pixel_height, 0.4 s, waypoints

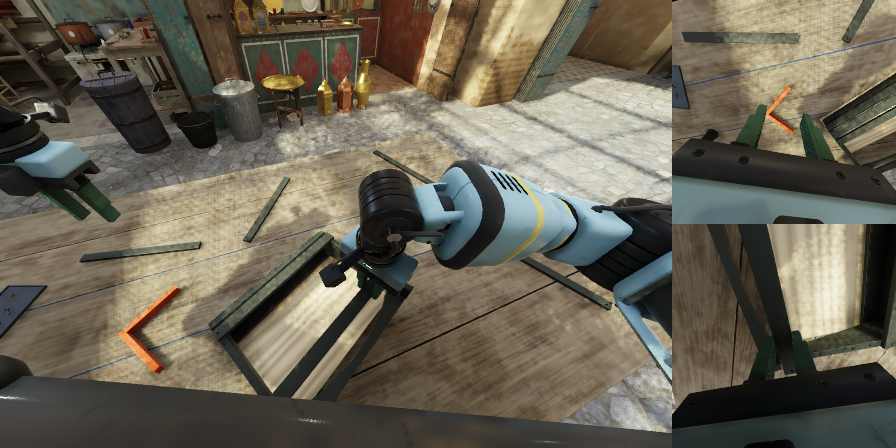R 64 397 190, 1 100 -1, -75 1 66, 23. L -415 277 267, 0 100 1, 100 0 -7, 46. Base. Head 4 49. Camera 534, 0 75 66, 100 0 0

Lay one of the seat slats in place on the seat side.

R371284136500500500477 L093212257500500500500
